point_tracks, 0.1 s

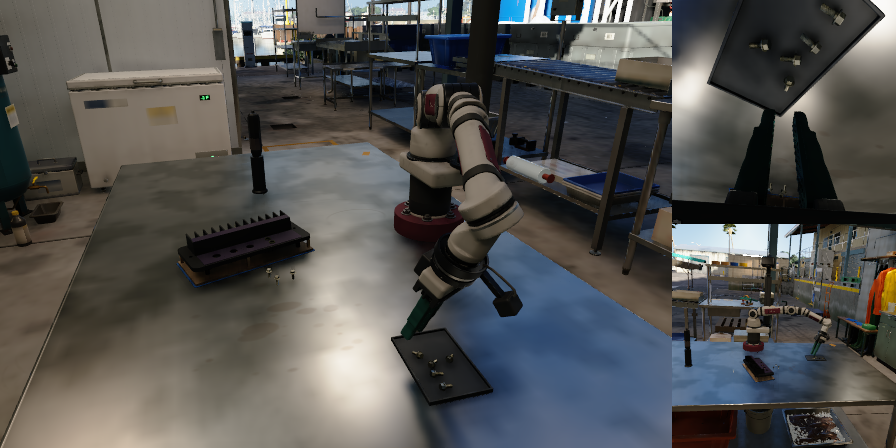R 118 155 709, -25 70 67, -74 31 -60, 17. Camera 480, -2 -92 -40
0: (446.1, 276.2, 0.628)
1: (421.3, 320.7, 0.720)
2: (405.7, 331.4, 0.698)

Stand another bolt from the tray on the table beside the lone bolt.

0: (446.8, 281.6, 0.624)
1: (426.5, 328.4, 0.713)
2: (409.1, 337.9, 0.694)
